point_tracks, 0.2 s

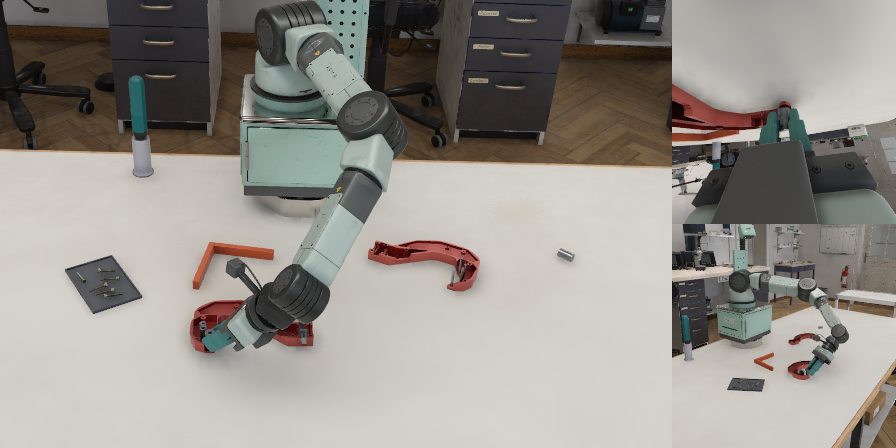R -207 197 1583, -67 39 63, -42 49 -76, 17. Camera 1091, 5 -83 -56
0: (258.0, 314.4, 1.507)
1: (220.5, 330.9, 1.597)
2: (209.1, 343.6, 1.568)

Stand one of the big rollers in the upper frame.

0: (258.1, 315.3, 1.508)
1: (219.8, 332.6, 1.596)
2: (209.9, 343.7, 1.571)
